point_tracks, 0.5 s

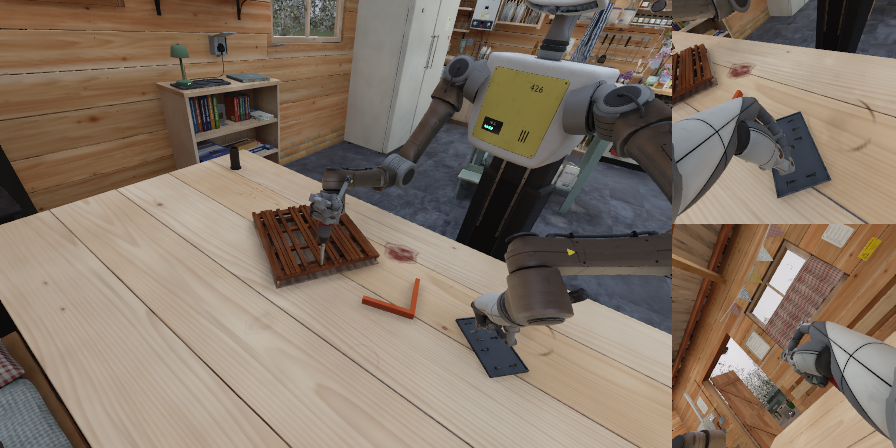R 25 -23 684, 56 33 -76, -78 -12 -62, 0, tips 25 81 121, 25 86 104, 6 47 79, -12 39 73. L 359 245 665, 27 86 44, 27 37 -89, 0, tips 19 -44 122, 20 -56 123, 7 -48 69, -11 -46 61. Base. Camera 605, 9 -82 -57
0: (318.4, 198.4, 0.775)
1: (349.4, 213.4, 0.690)
2: (342.7, 212.2, 0.677)
3: (0.025, 0.081, 0.121)
4: (0.025, 0.086, 0.104)
5: (0.006, 0.047, 0.079)
6: (-0.012, 0.039, 0.073)
10: (497.2, 293.7, 0.613)
11: (502.8, 338.4, 0.656)
12: (495.9, 332.1, 0.674)
13: (0.019, -0.044, 0.122)
14: (0.020, -0.056, 0.123)
15: (0.007, -0.048, 0.069)
16: (-0.011, -0.046, 0.061)
base: (0.000, 0.000, 0.000)

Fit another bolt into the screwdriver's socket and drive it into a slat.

0: (318.2, 196.5, 0.771)
1: (351.1, 210.7, 0.689)
2: (344.4, 209.6, 0.676)
3: (0.028, 0.096, 0.109)
4: (0.025, 0.080, 0.104)
5: (0.006, 0.048, 0.076)
6: (-0.012, 0.041, 0.069)
10: (493.4, 276.0, 0.593)
11: (500.0, 320.1, 0.643)
12: (490.5, 315.6, 0.658)
13: (0.019, -0.049, 0.120)
14: (0.020, -0.053, 0.121)
